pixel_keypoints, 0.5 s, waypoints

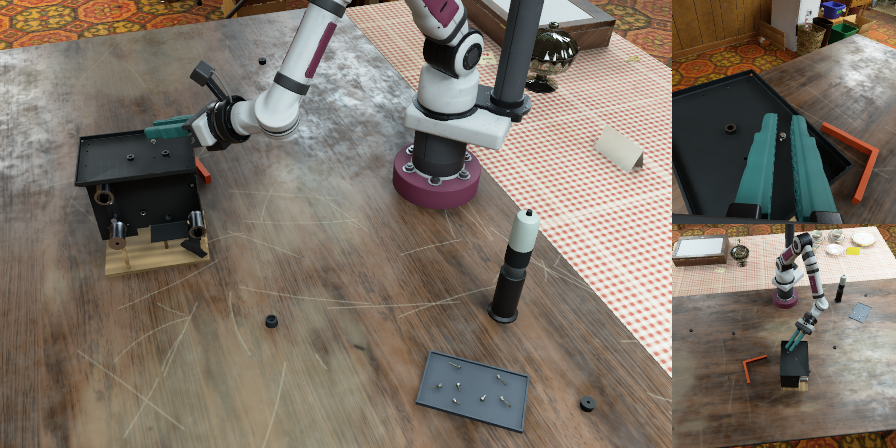R -286 -151 1040, -84 1 54, 43 -59 68, 12. Camera 795, 1 -75 -66

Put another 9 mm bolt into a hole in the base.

R422318428362357444377348447
